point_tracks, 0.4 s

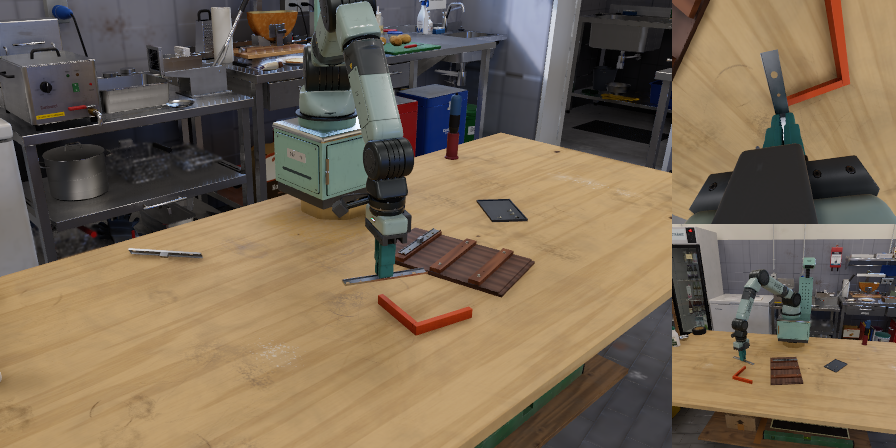R 94 87 1220, 0 92 40, 30 38 -88, 7. Camera 647, 0 -92 -40
0: (385.3, 210.8, 1.173)
1: (380.7, 265.1, 1.232)
2: (385.8, 271.2, 1.208)

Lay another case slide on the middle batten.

0: (417.4, 196.8, 1.235)
1: (411.4, 250.1, 1.290)
2: (417.2, 253.9, 1.274)
